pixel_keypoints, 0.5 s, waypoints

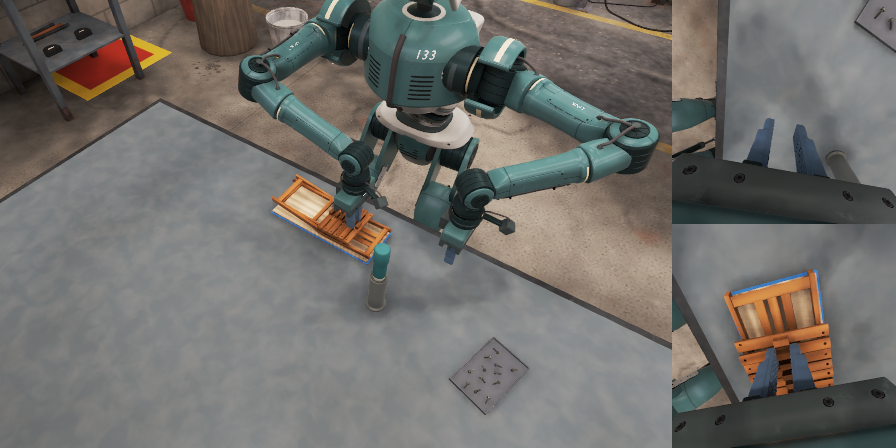R 45 -10 1175, 0 65 76, -58 62 -53, 17. L 263 66 1039, 0 64 77, -57 63 -53, 26. Base. Camera 1704, 0 -65 -76

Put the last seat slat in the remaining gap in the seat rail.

R518445502519489500513500504 L625490500611552499620532499 B500500500
